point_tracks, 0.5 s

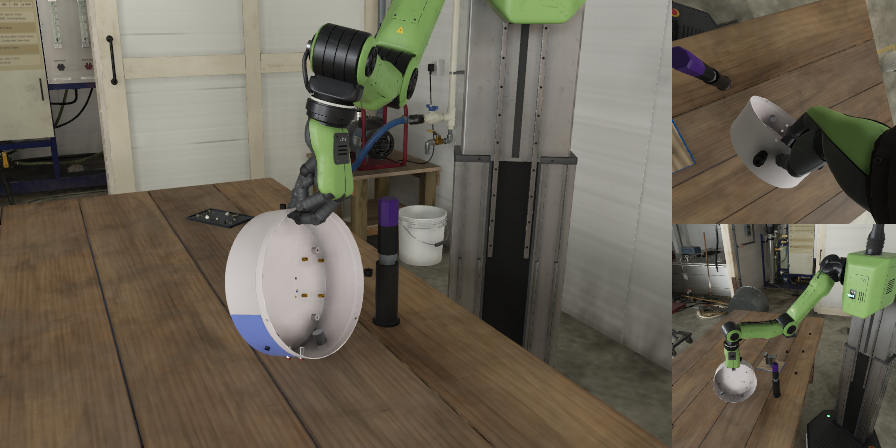R -57 -25 926, -65 53 55, 50 84 -22, 0, tips 17 45 122, 23 53 124, 7 54 124, -10 43 56. Base. Camera 508, -1 -95 -31
0: (351.2, 155.5, 0.861)
1: (291.0, 199.4, 0.928)
2: (297.9, 211.3, 0.924)
3: (0.017, 0.045, 0.122)
4: (0.023, 0.053, 0.124)
5: (0.007, 0.054, 0.124)
6: (-0.010, 0.043, 0.056)
base: (0.000, 0.000, 0.000)

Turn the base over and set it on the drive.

0: (310.9, 155.4, 0.923)
1: (243.2, 189.0, 0.970)
2: (249.4, 201.0, 0.969)
3: (0.019, 0.063, 0.113)
4: (0.021, 0.042, 0.119)
5: (0.004, 0.035, 0.110)
6: (-0.010, 0.042, 0.056)
